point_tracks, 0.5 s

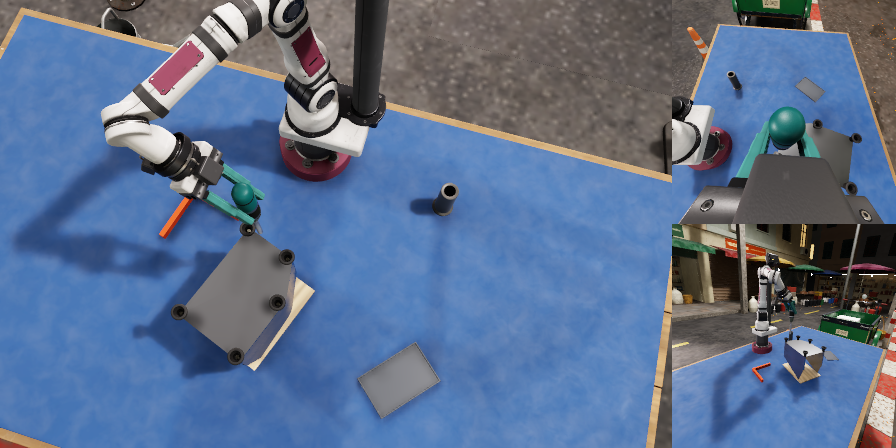R -140 -29 987, 62 44 65, -35 89 -28, 34. Camera 1307, -1 -30 -95
0: (194.1, 168.6, 0.909)
1: (256.4, 190.8, 0.995)
2: (243.6, 220.0, 0.979)

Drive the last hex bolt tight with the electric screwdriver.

0: (177.9, 158.5, 0.920)
1: (239.1, 187.4, 1.002)
2: (226.5, 210.2, 0.990)
